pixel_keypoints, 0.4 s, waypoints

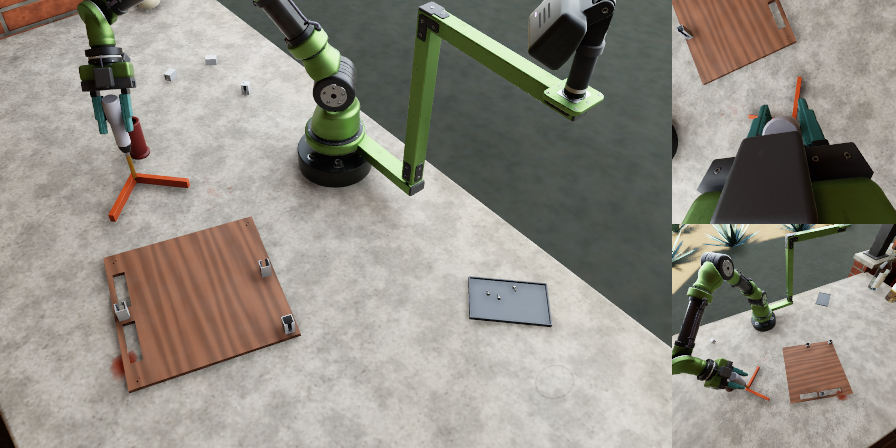R -441 -195 1261, 9 97 22, -99 11 -10, 39. Camera 970, 0 -68 -74

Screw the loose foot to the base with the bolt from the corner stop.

R269261499294350501269356499
